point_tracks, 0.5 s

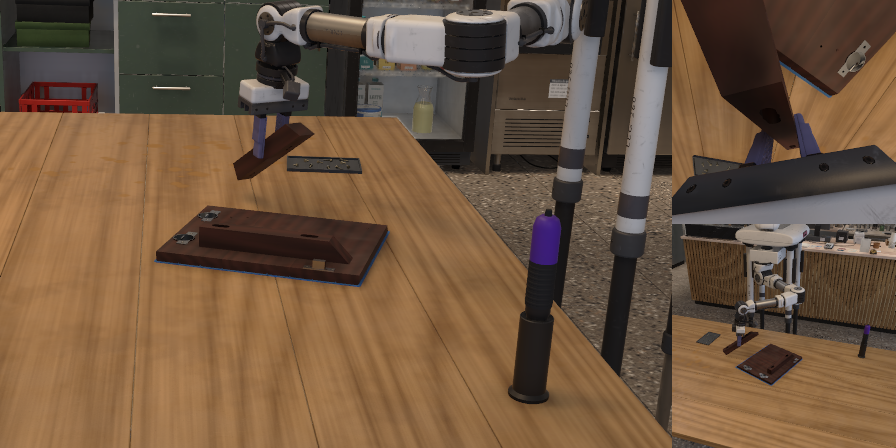R -115 -129 1921, -12 91 40, -83 13 -54, 29. Base. Camera 591, 5 -95 -31
0: (274.4, 81.0, 1.872)
1: (279.9, 146.6, 1.934)
2: (255.3, 149.4, 1.908)
base: (0.000, 0.000, 0.000)

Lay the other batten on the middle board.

0: (298.0, 97.9, 1.821)
1: (280.5, 158.7, 1.888)
2: (272.5, 160.8, 1.872)
